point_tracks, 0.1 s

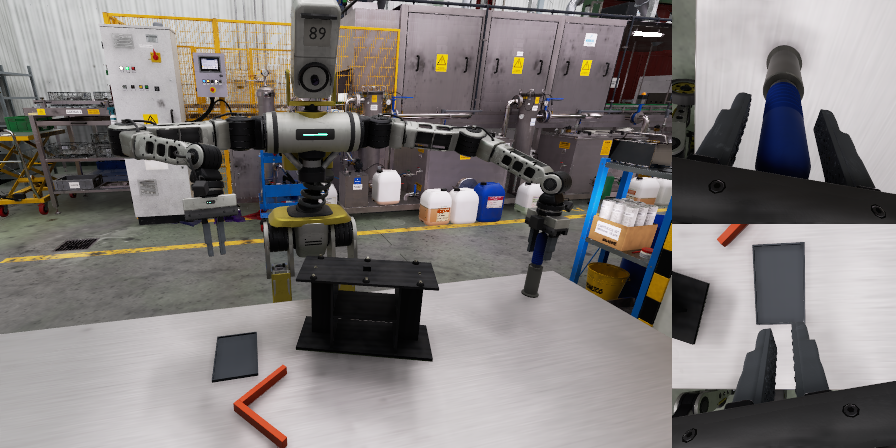R -268 59 797, 13 99 2, -91 13 -38, 14. L 603 82 1052, -3 94 34, 23 34 -91, 52. Base. Camera 570, 1 -94 -34
0: (208.3, 196.1, 0.794)
1: (223.5, 248.0, 0.803)
2: (207.6, 250.4, 0.790)
10: (547.4, 212.4, 1.011)
11: (547.6, 255.9, 1.019)
12: (529.3, 246.0, 1.085)
base: (0.000, 0.000, 0.000)

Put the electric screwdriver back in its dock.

10: (548.0, 210.0, 1.009)
11: (548.2, 253.7, 1.017)
12: (529.7, 243.9, 1.083)
